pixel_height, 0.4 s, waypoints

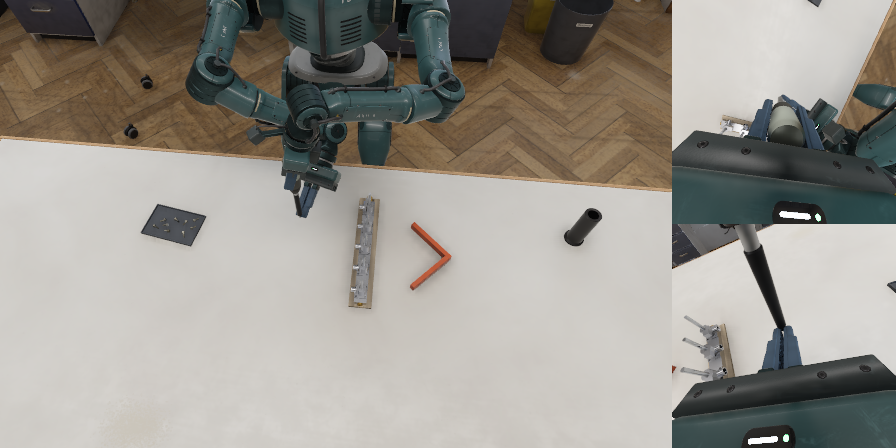R -110 924 594, -36 51 -79, -91 -1 41, 3. L -121 768 582, -25 97 1, 4 0 100, 32. Base. Camera 1035, -3 86 52, 100 3 0

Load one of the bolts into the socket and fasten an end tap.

R301211109500500500515 L289175269500500500468
